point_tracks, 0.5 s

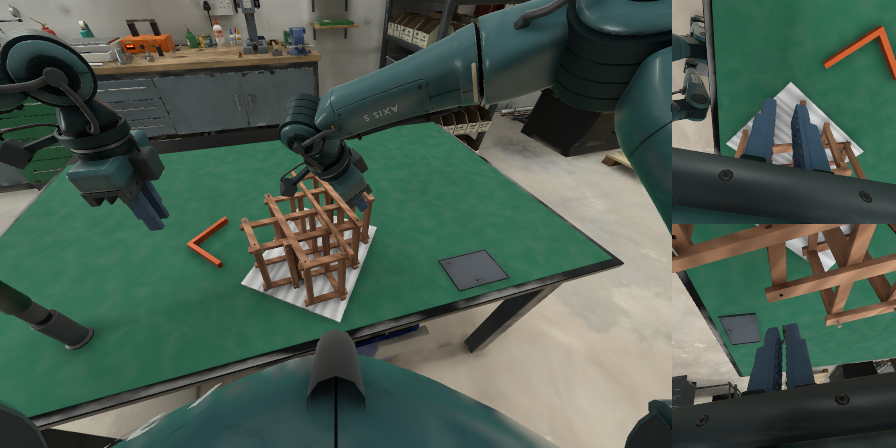R 48 -42 498, 43 43 79, -47 -64 61, 6. L -290 -11 399, 0 70 71, -17 -70 69, 16. Base. Head 0 45. Camera 547, 0 -71 -71
0: (332.9, 165.2, 0.403)
1: (362.4, 205.9, 0.490)
2: (355.6, 198.2, 0.506)
10: (107.0, 148.1, 0.314)
11: (159.3, 209.0, 0.412)
12: (151.9, 224.2, 0.387)
base: (0.000, 0.000, 0.000)
head: (0.000, 0.784)

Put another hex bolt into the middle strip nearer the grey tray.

0: (322.5, 175.3, 0.416)
1: (354.7, 211.0, 0.503)
2: (349.6, 205.3, 0.516)
10: (107.0, 147.9, 0.314)
11: (159.4, 208.9, 0.412)
12: (152.0, 224.1, 0.387)
